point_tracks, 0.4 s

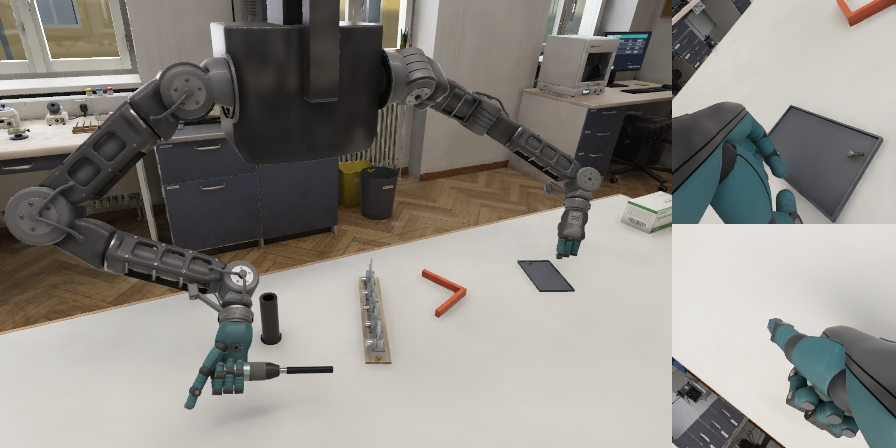R -181 274 686, 22 30 -93, -16 95 26, 0, tips 64 96 80, 22 33 65, 5 30 59, -11 30 62. L 637 93 1228, -1 89 46, 42 -42 81, 7, tips 17 -29 106, 19 -58 107, 6 -44 71, -10 -41 63. Base. Camera 685, 1 -89 -46
0: (223.3, 351.4, 0.797)
1: (221.9, 389.2, 0.683)
2: (220.7, 399.8, 0.688)
3: (0.064, 0.096, 0.080)
4: (0.022, 0.033, 0.065)
5: (0.005, 0.030, 0.059)
6: (-0.011, 0.030, 0.062)
10: (569.1, 218.3, 1.172)
11: (557.8, 253.4, 1.239)
12: (557.8, 258.0, 1.217)
13: (0.017, -0.029, 0.106)
14: (0.019, -0.058, 0.107)
15: (0.006, -0.044, 0.071)
16: (-0.010, -0.041, 0.063)
base: (0.000, 0.000, 0.000)

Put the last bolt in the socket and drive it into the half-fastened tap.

0: (223.3, 350.7, 0.798)
1: (221.9, 388.7, 0.684)
2: (220.8, 399.2, 0.689)
3: (0.063, 0.096, 0.080)
4: (0.022, 0.036, 0.062)
5: (0.005, 0.035, 0.057)
6: (-0.011, 0.033, 0.056)
10: (568.7, 218.1, 1.173)
11: (557.4, 253.2, 1.240)
12: (557.4, 257.7, 1.218)
14: (0.018, -0.058, 0.107)
base: (-0.038, 0.001, 0.131)
